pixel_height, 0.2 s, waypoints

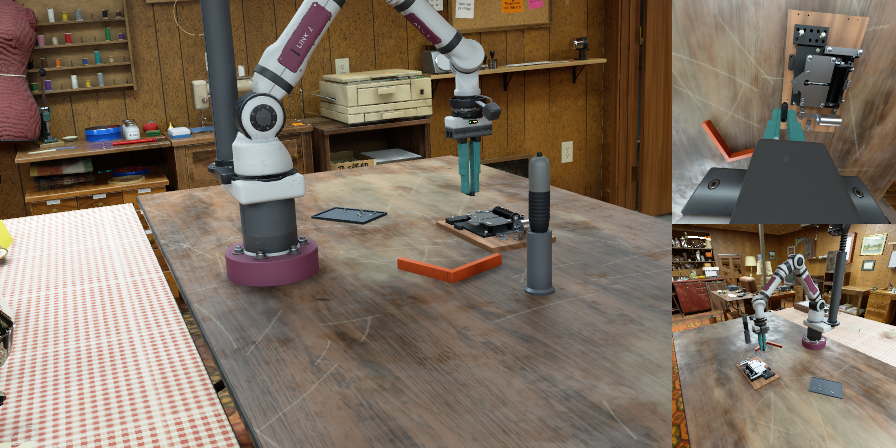R 238 337 1539, 0 100 1, 95 0 31, 9. Camera 450, -2 25 97, 100 7 0

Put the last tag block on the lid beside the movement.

R469188107500500500497
